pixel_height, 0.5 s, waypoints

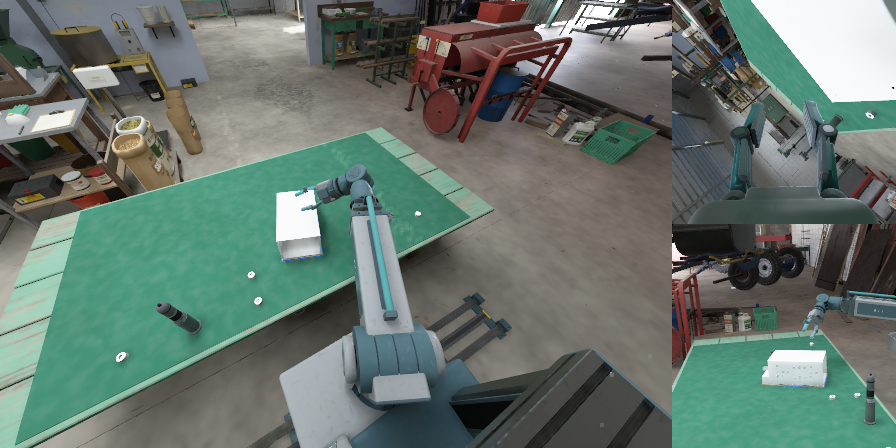R -120 561 587, -86 50 10, 36 73 -58, 44. Base. Head -28 50. Camera 806, 0 76 65, 100 0 0

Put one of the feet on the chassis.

R260238171461466452500
